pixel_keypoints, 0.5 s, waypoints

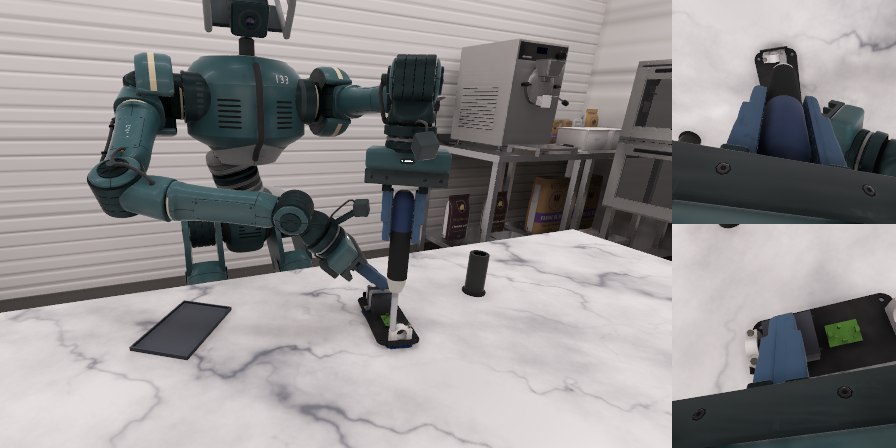R 83 106 700, 73 60 31, 15 31 -94, 0. L 94 13 555, -4 96 29, -98 -9 17, 31. Base. Camera 373, 4 -95 -31

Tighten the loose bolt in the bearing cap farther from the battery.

R496535504542588504545595504 L571387500556510495571512504 B500500500
